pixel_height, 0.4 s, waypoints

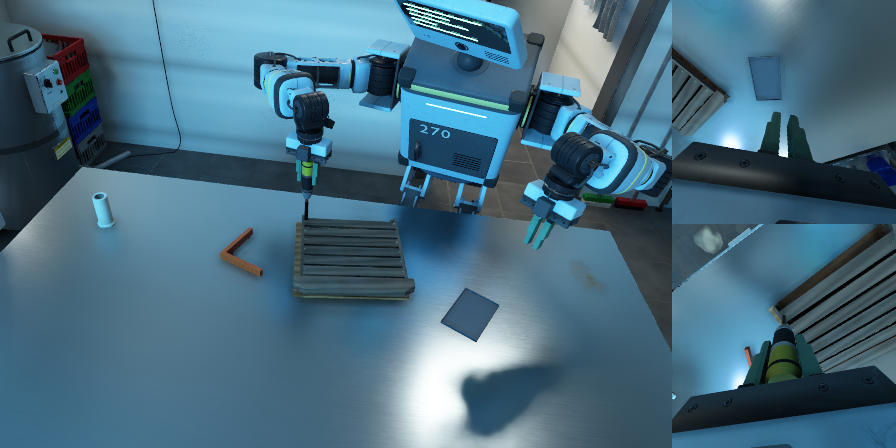R -22 750 1126, 0 100 0, 93 0 -36, 32. L 477 669 814, -11 99 -9, 63 0 -78, 11. Base. Camera 937, 5 63 78, 100 -7 0

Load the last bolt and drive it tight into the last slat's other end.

R306176188500500500482 L533240267 B500500500
